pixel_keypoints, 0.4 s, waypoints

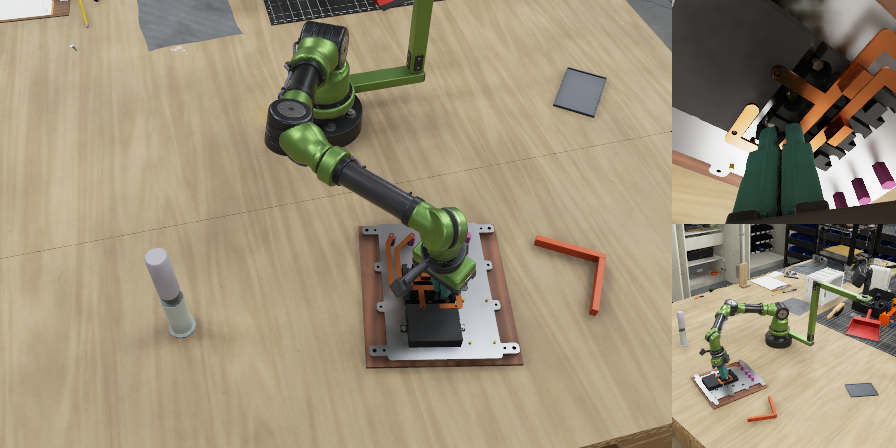R 190 109 1137, 16 47 87, -72 -55 42, 7. Camera 1033, 0 -61 -79

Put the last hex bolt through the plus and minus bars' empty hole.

R606549500615601497598580503
